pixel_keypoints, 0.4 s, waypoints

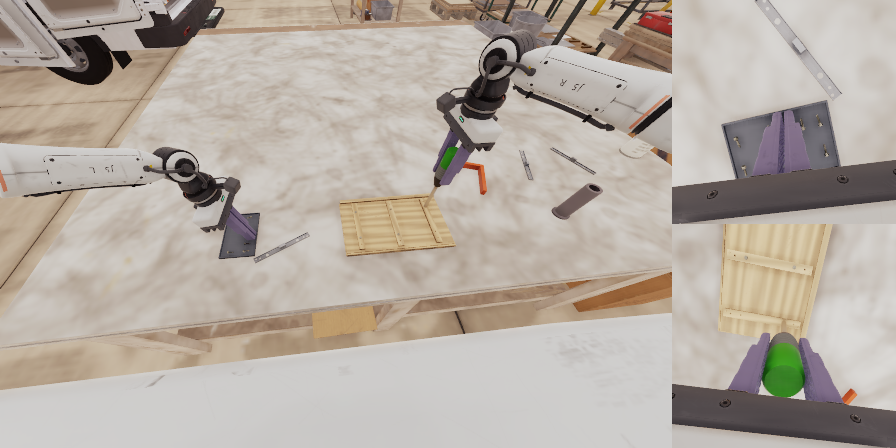R 277 -130 582, -1 56 83, -14 -82 56, 38. L -244 29 634, 24 55 80, 1 82 -57, 3. Base. Camera 558, 0 -57 -82

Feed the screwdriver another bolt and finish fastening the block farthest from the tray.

R626365508608436511600417501 L387476499412521497414507505 B500500500
